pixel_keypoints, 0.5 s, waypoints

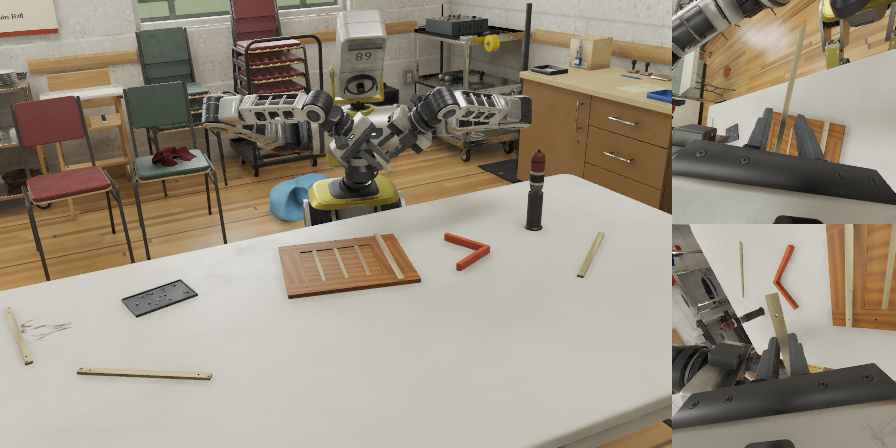R 111 -150 1589, 73 58 36, -67 72 20, 13. L 116 -182 1657, -66 49 57, 73 58 35, 32. Base. Camera 734, -5 -92 -39

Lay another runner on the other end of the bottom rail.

R498374495533422498527430495 L593334482565386483550366483 B500500500
